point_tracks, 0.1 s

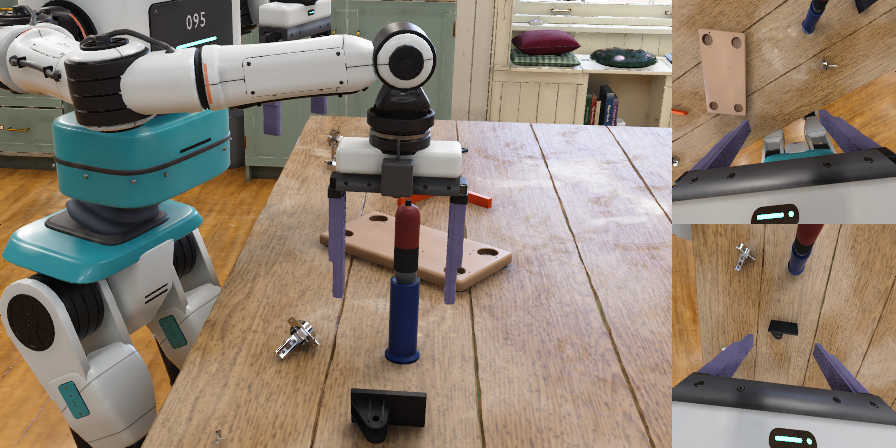R 65 71 1010, -1 93 36, 99 5 -10, 112. L -58 -160 1337, -1 93 36, -46 32 -83, 128. Base. Camera 619, 1 -93 -36
0: (397.0, 184.5, 0.967)
1: (334.2, 283.0, 1.017)
2: (452.6, 289.8, 1.004)
10: (295.2, 32.5, 1.293)
11: (269.8, 126.1, 1.275)
12: (319.5, 104.0, 1.398)
base: (0.000, 0.000, 0.000)

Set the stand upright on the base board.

0: (393.6, 223.9, 0.981)
1: (332.2, 319.2, 1.031)
2: (448.8, 326.1, 1.018)
10: (295.1, 32.6, 1.293)
11: (269.7, 126.2, 1.275)
12: (319.4, 104.0, 1.398)
